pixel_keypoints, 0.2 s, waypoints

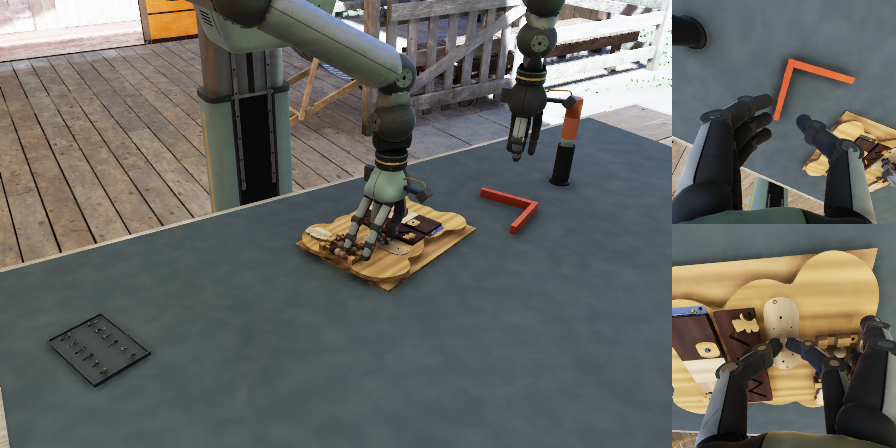R 98 22 1176, -2 88 47, -68 33 -66, 2, tips 0 -11 144, 23 88 140, 0 9 146, -23 89 140. L 397 -162 1305, 0 87 49, -43 45 -79, 28, tips 0 24 145, 23 -22 147, 0 -22 147, -23 -22 146. Base. Camera 644, 0 -87 -50

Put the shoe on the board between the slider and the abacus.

R552431500553512502544519499t500496500i500500500m500503500r500500500 L689307500679394498683381502t500501500 B500500500
